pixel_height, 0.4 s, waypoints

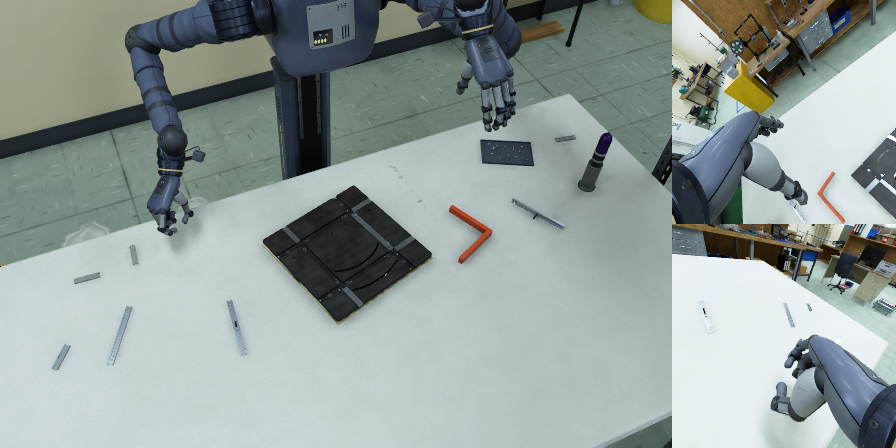R -391 1303 1074, 29 92 -26, -54 -7 -84, 13, tips 17 27 106, 18 67 107, 6 44 75, -10 40 67, -21 39 60. L 276 864 1025, 0 100 0, -40 0 92, 96, tips 15 12 123, 21 -106 124, 4 -106 125, -13 -107 122, -28 -104 102. Base. Camera 1369, 0 77 64, 100 0 0

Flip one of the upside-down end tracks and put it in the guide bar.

R144229064509551498499t500501500i500500500m499500500r500500500l500500500 L475106504
